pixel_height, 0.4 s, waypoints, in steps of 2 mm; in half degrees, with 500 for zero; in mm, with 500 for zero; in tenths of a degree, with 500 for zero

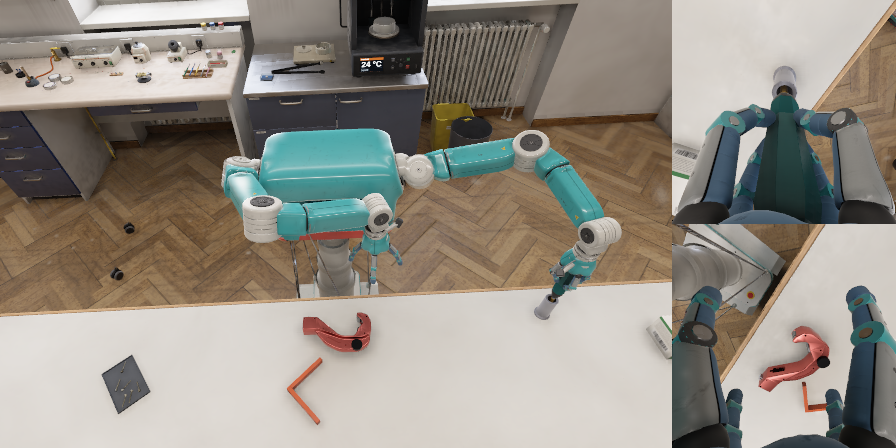R 84 944 696, 3 100 -1, -15 -1 -99, 126, tips 0 -72 123, 73 0 123, 0 73 123, -73 0 123. L 633 976 632, 0 100 -1, -97 0 22, 26, tips 0 20 123, 19 0 123, 0 -19 123, -20 0 123. Base. Camera 1930, -3 74 67, 100 4 0

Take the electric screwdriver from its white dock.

R374259493i500500500m500500500r500500500 L569272495500500500486t500480490i471500482m500527483r529500482
